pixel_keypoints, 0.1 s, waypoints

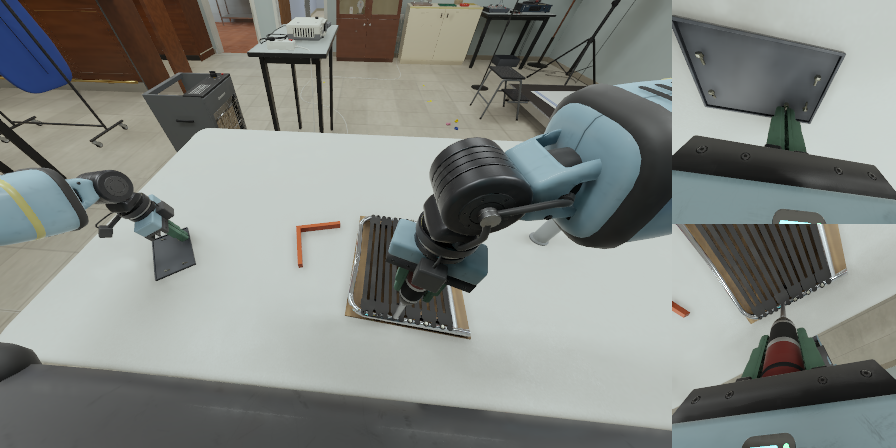R 127 105 367, -2 67 74, 91 32 -27, 37. L -443 34 645, 23 53 81, -47 -67 57, 2. Base. Head 5 50. Camera 530, 0 -65 -76

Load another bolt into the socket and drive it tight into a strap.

R602526501562585497590601505 L308481502346514498347519506 B500500500 E496499
